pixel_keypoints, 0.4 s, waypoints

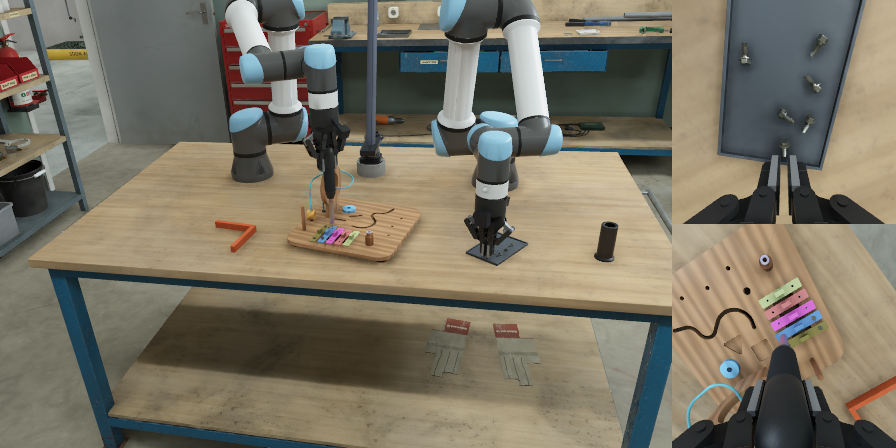R -23 -168 1575, 6 90 44, -81 30 -50, 30. L 384 58 1502, 5 88 46, 80 24 -55, 6. Camera 796, -5 -89 -46

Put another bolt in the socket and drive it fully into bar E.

R487341501497404500485409503 L653472502656539500643533503
